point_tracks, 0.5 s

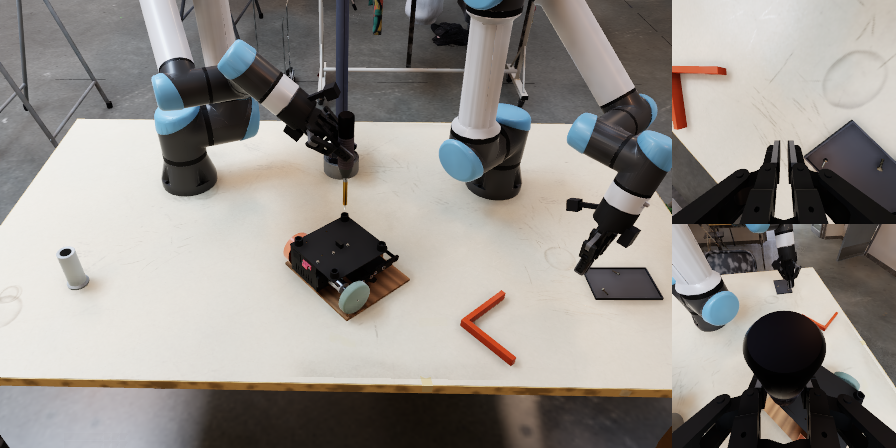R 17 -160 1181, 76 58 29, -20 64 -75, 33. L 531 83 1208, -26 81 52, 71 -21 68, 8. Camera 937, 0 -76 -65
0: (298.0, 109.6, 1.147)
1: (345.4, 139.5, 1.201)
2: (340.7, 153.1, 1.162)
10: (613.5, 215.8, 1.145)
11: (587.1, 260.3, 1.218)
12: (581.7, 263.7, 1.199)

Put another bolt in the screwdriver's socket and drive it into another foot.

0: (297.8, 110.7, 1.149)
1: (344.6, 141.8, 1.200)
2: (340.8, 152.9, 1.167)
10: (616.6, 219.6, 1.163)
11: (615.5, 267.9, 1.220)
12: (606.3, 272.4, 1.209)
